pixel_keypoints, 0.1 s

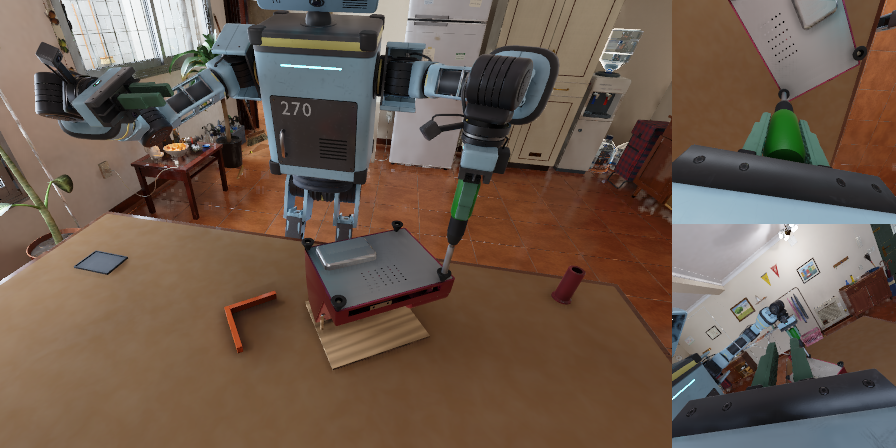R -292 -214 540, 97 6 -21, -18 79 -59, 18. L 229 -31 585, -3 84 55, 36 -50 79, 37. Base. Camera 649, 3 -83 -55

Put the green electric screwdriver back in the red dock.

R266309499 L643380504625472479624480529
